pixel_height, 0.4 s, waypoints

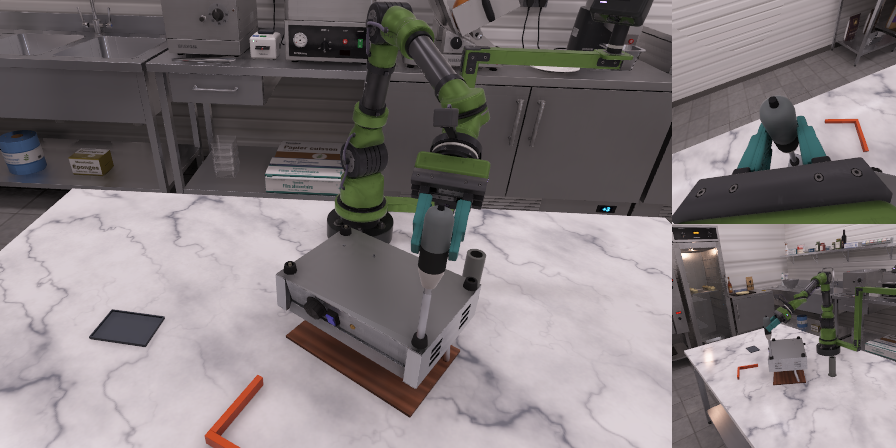R 132 332 485, -27 54 -80, -95 0 32, 36. Camera 666, 1 53 85, 100 -2 0

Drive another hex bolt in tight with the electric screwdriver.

R434246331500500500464
